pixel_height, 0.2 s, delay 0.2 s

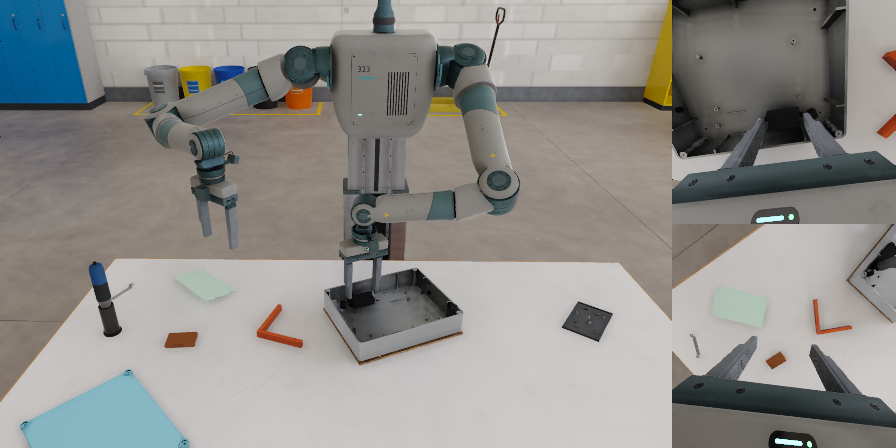R -312 643 1172, 1 100 0, 78 0 -63, 98. L 69 831 1196, -1 100 2, -92 -1 -38, 72. Base. Camera 896, 0 46 89, 100 1 0

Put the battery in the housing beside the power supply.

R215245235500531500500 L368260165501499499500 B500500500
